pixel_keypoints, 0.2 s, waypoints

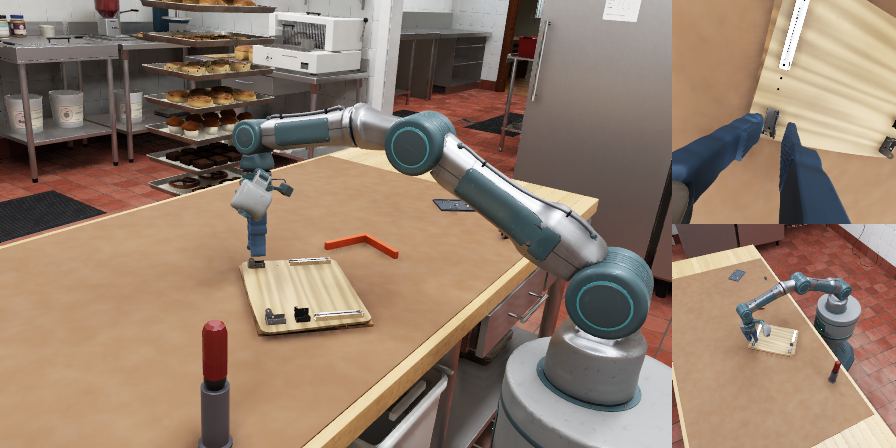R -172 58 1335, -1 98 19, 27 19 -94, 27. Base. Camera 609, 7 -93 -36

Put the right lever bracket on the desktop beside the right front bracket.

R422456500420530512425543488
